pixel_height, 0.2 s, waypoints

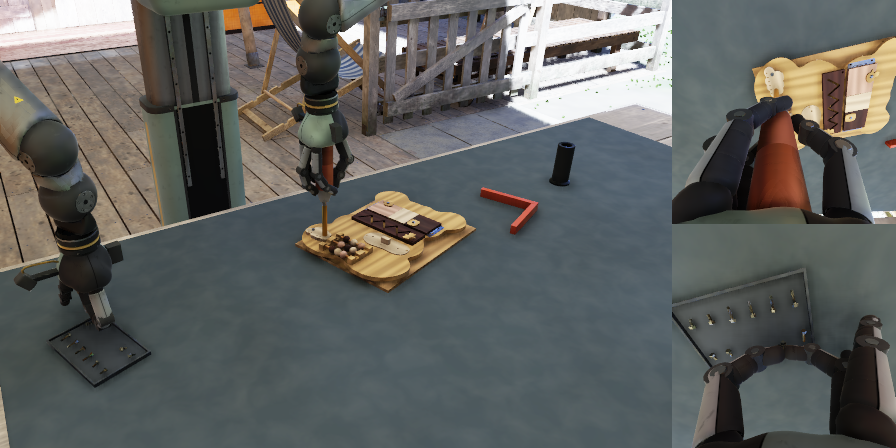R -388 622 770, -3 100 3, -64 -4 77, 0, tips 0 -8 128, 23 88 141, 0 7 130, -23 78 145. L -17 502 1036, 6 100 3, 85 -6 52, 27, tips 0 15 144, 23 0 146, 0 -29 147, -23 -1 146. Base. Camera 644, 0 50 87, 100 0 0

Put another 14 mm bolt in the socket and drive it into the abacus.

R097321021t500504498i500501499m500496499r500500500 L327183138500500500485t500481491i500500501m500527491r500500499 B500500500
